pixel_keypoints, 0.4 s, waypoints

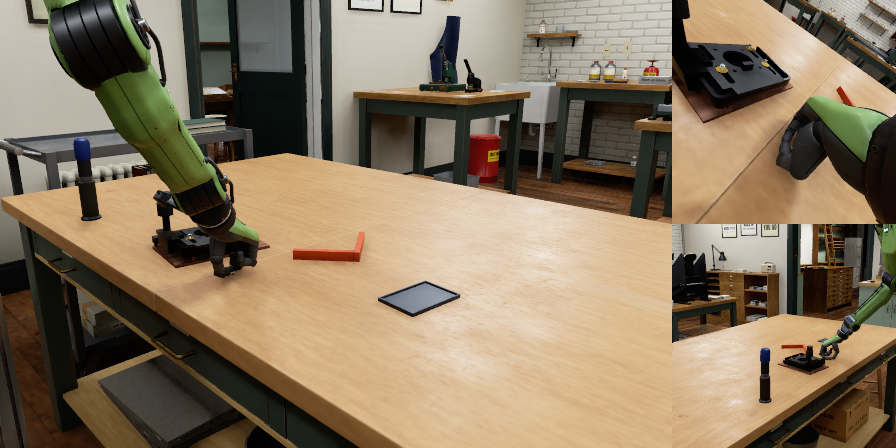R -196 97 1042, -11 93 35, 50 -25 83, 0, tips 18 40 106, 19 53 108, 6 43 71, -10 41 63. Base. Camera 389, -1 -96 -29

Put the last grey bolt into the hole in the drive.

R397488501389582498398575503t500500499i500499499m500500500r500500500 B500500500
